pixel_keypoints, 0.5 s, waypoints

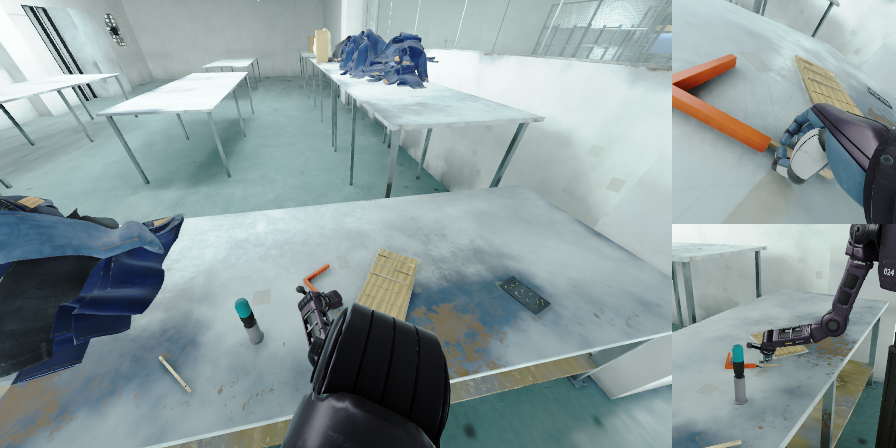R -24 304 873, -11 63 77, 79 -41 45, 0, tips 15 31 90, 16 46 92, 6 38 55, -8 35 49, -18 34 45. Base. Head -70 39. Camera 789, 0 -78 -63

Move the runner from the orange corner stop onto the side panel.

R496580449t500504498i501496498m500500500r500500500l500500500 B500500500 E500500
